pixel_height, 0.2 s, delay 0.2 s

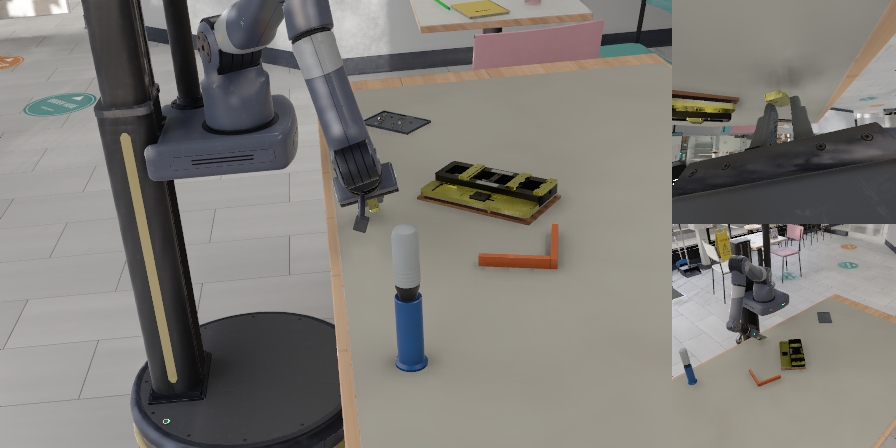R 11 723 1560, 10 65 76, -98 21 -4, 19. Base. Camera 763, -4 44 90, 100 8 0

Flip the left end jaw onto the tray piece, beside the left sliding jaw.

R375195050476460464481 B500500500
